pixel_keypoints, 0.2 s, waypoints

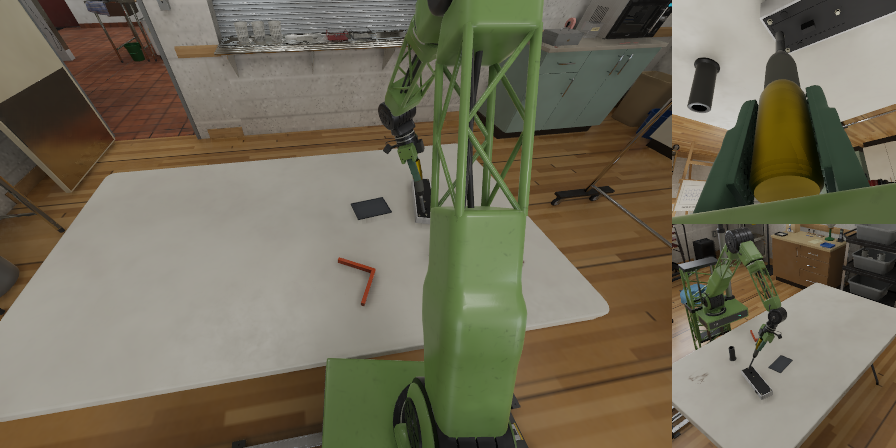R 294 -166 900, 44 77 47, 36 -63 69, 34. Base. Head 2 48. Camera 747, 0 -67 -74

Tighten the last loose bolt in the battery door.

R569383506579431516580427490 B500499500
